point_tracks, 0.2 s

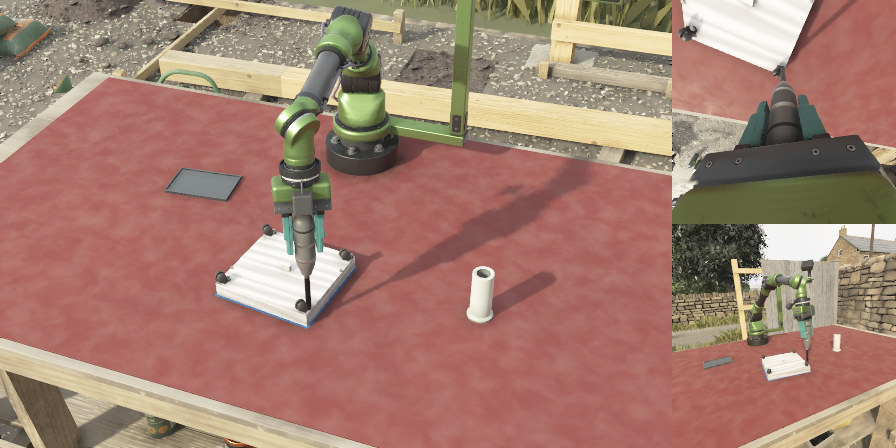R -54 34 1528, 4 88 47, 99 -8 7, 39. Camera 1116, -2 -80 -60
0: (299.8, 179.6, 1.471)
1: (286.3, 244.3, 1.526)
2: (321.0, 241.6, 1.530)

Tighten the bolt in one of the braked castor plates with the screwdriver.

0: (299.6, 182.6, 1.475)
1: (289.2, 246.9, 1.530)
2: (318.0, 244.5, 1.533)
